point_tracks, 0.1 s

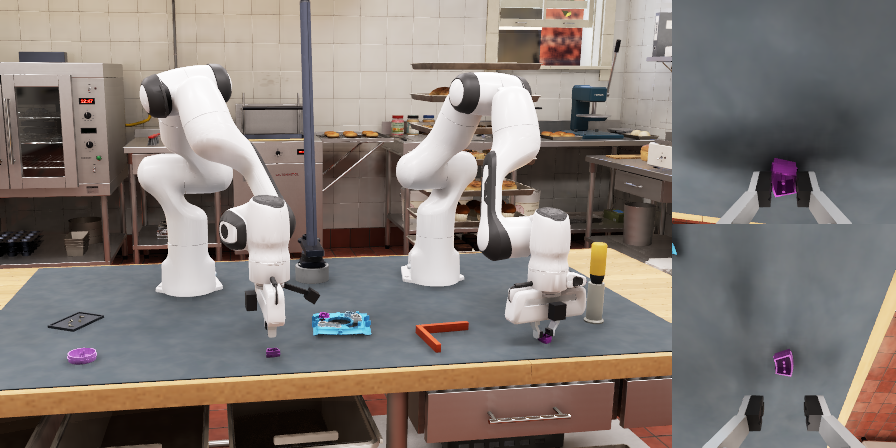R -143 225 1606, -1 98 20, 22 20 -95, 34. L 483 250 1711, 0 98 21, 93 -7 36, 19. Camera 612, 0 -98 -20
0: (268.6, 273.0, 1.582)
1: (267.6, 322.2, 1.632)
2: (271.0, 330.4, 1.580)
10: (546.4, 281.0, 1.686)
11: (550.1, 329.7, 1.718)
12: (536.0, 331.8, 1.704)

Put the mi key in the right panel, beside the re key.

0: (268.6, 272.8, 1.582)
1: (267.5, 322.0, 1.632)
2: (270.9, 330.2, 1.581)
10: (544.1, 272.3, 1.683)
11: (544.4, 321.7, 1.712)
12: (537.2, 322.8, 1.704)
